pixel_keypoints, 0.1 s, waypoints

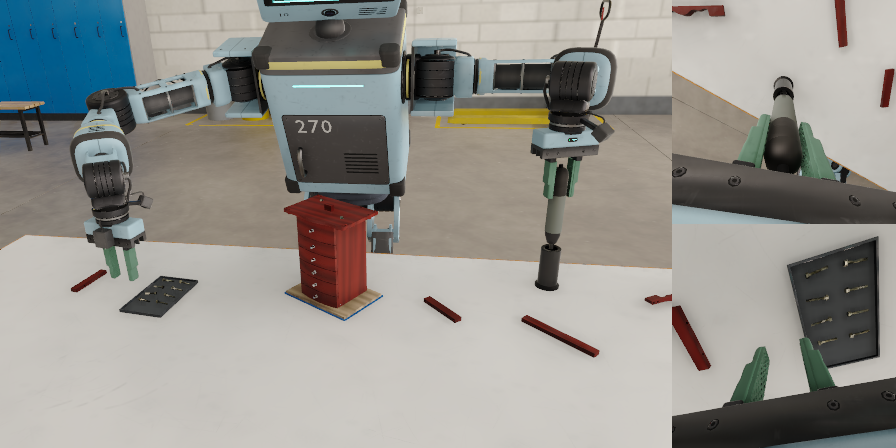R -447 103 1154, 4 92 39, 94 9 -32, 36. L 432 -65 1062, 3 92 39, -99 9 -12, 32. Base. Camera 575, -4 -92 -38

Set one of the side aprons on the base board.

R278493500 L727368506715459507724457504 B500500500
